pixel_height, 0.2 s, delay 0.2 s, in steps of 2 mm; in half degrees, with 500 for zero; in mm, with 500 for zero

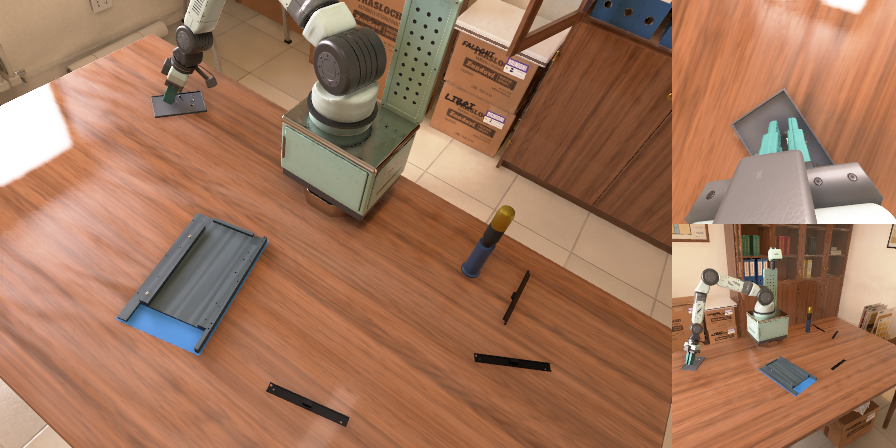R -380 921 1164, -42 91 3, 6 0 100, 14. Camera 1703, 10 78 62, 99 -12 0

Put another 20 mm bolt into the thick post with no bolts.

R169096390500500500497
